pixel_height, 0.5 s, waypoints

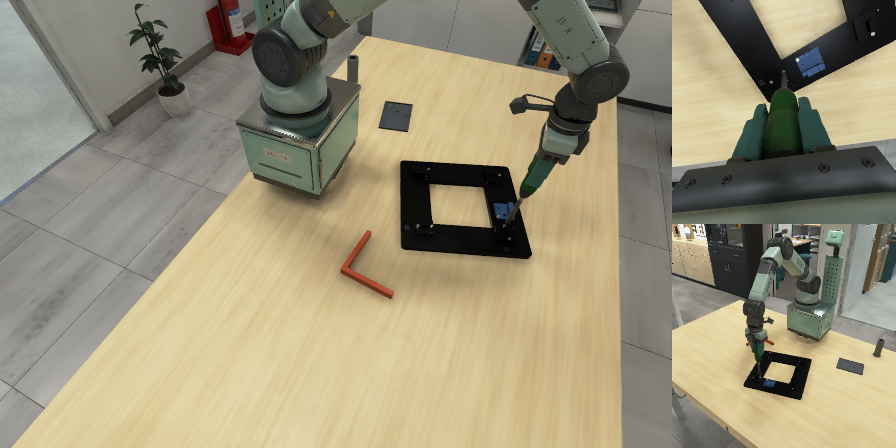R 410 535 542, 0 100 0, 41 0 91, 33. Camera 743, -1 79 61, 100 1 0

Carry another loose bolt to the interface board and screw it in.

R533176200500452500467
